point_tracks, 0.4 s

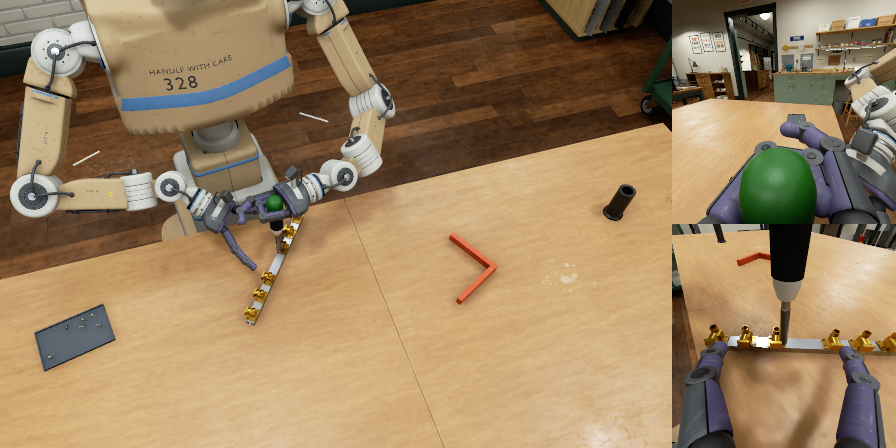R -166 35 1309, 84 50 22, -31 77 -56, 126, tips 0 -75 146, 0 74 147. L -191 -4 1168, -84 44 -33, -55 -69 47, 0, tips 0 4 140, 0 19 68. Base. Camera 1131, 1 -59 -81
0: (216.6, 211.6, 1.283)
1: (274.5, 213.9, 1.350)
2: (250.0, 263.8, 1.269)
3: (0.000, -0.075, 0.146)
4: (0.000, 0.074, 0.147)
10: (292.1, 196.5, 1.208)
11: (239.4, 217.9, 1.173)
12: (244.0, 224.6, 1.163)
13: (0.000, 0.004, 0.140)
14: (0.000, 0.019, 0.068)
base: (0.000, 0.000, 0.000)

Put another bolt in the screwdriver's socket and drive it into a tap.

0: (216.5, 211.6, 1.283)
1: (274.5, 213.9, 1.350)
2: (250.0, 263.8, 1.269)
3: (0.000, -0.074, 0.146)
4: (0.000, 0.074, 0.146)
10: (292.1, 197.8, 1.211)
11: (239.6, 219.4, 1.176)
12: (244.2, 226.1, 1.167)
13: (0.000, -0.003, 0.138)
14: (-0.002, -0.010, 0.019)
